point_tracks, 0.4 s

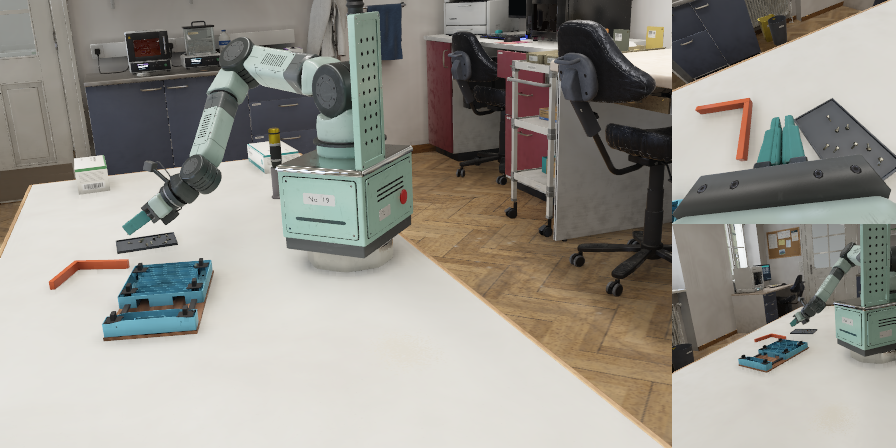R -493 7 1796, -80 55 24, 8 -31 95, 6. Camera 1347, -6 -95 -30
0: (167.1, 198.2, 1.766)
1: (128.0, 227.8, 1.783)
2: (131.7, 224.4, 1.808)

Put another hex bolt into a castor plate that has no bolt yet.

0: (163.9, 188.5, 1.745)
1: (127.3, 225.4, 1.740)
2: (127.7, 223.1, 1.759)
